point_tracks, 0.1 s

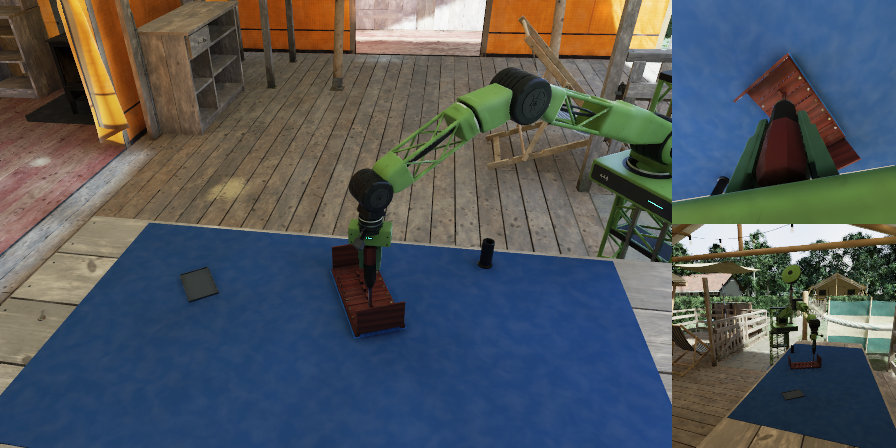R 94 119 1431, 3 84 54, -98 -8 17, 34. Base. Camera 1097, -3 -83 -56
0: (369.4, 229.8, 1.367)
1: (378.9, 267.0, 1.427)
2: (359.3, 265.3, 1.436)
base: (0.000, 0.000, 0.000)

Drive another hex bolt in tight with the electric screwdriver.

0: (356.7, 233.0, 1.364)
1: (360.5, 269.7, 1.427)
2: (352.9, 269.0, 1.430)
